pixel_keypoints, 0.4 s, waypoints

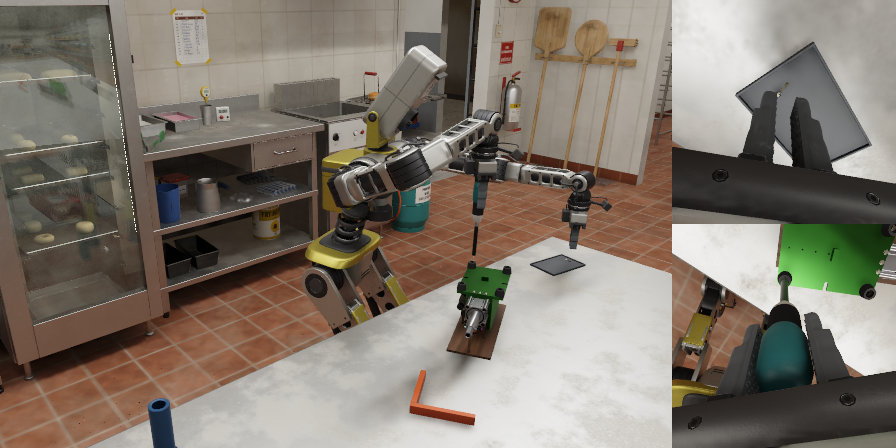R 378 -60 1550, 0 94 35, -2 35 -94, 34. L 761 64 1889, 1 93 36, -30 34 -89, 14. Base. Camera 798, -1 -94 -35

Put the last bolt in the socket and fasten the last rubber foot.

R644402501638463498643472504 L739476500 B500500500
